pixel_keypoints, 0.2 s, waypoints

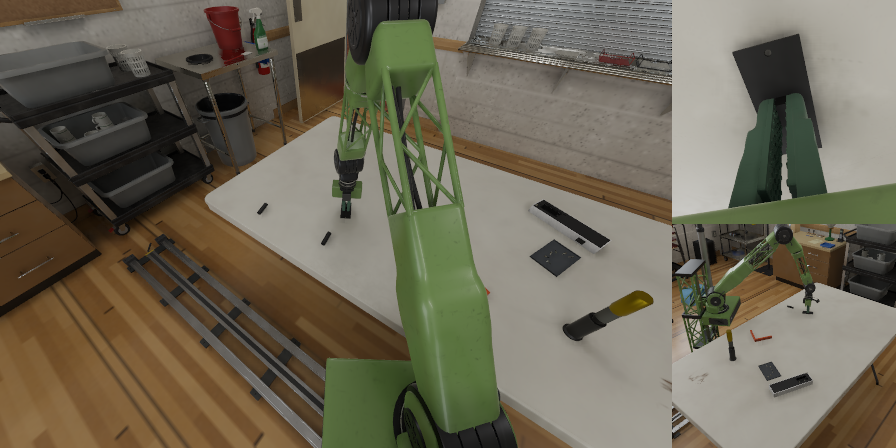R 42 -57 1050, -1 67 75, 100 6 -5, 7. Base. Head 2 48. Camera 746, 0 -67 -74

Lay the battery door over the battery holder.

R511436482508471483511470484 B500500500
